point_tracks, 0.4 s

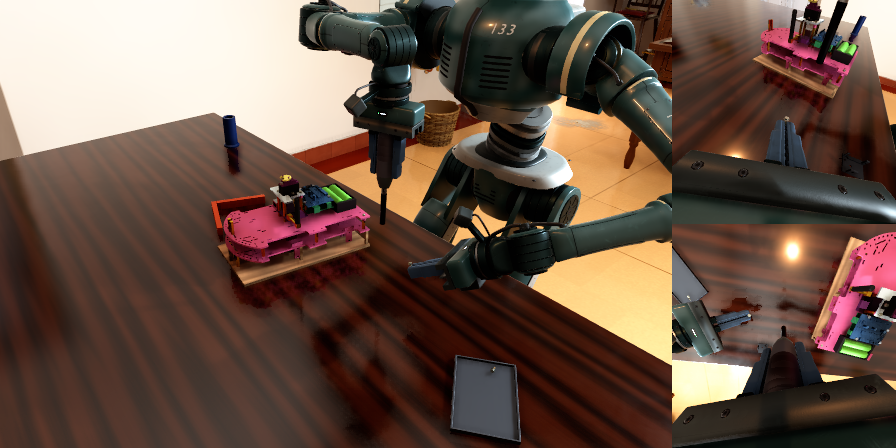R 88 -99 929, 0 86 51, -85 -27 46, 31. L 145 83 938, -73 20 65, 57 -35 75, 2. Base. Camera 634, 0 -86 -51
0: (388.4, 100.7, 0.868)
1: (398.0, 170.5, 0.917)
2: (372.1, 164.1, 0.940)
10: (477.0, 259.0, 0.860)
11: (418.7, 266.9, 0.946)
12: (413.2, 271.9, 0.930)
base: (0.000, 0.000, 0.000)

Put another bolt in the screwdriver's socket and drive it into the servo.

0: (388.6, 100.2, 0.867)
1: (390.1, 168.0, 0.924)
2: (379.9, 165.5, 0.933)
10: (458.1, 251.0, 0.917)
11: (399.3, 242.7, 0.992)
12: (394.5, 247.7, 0.977)
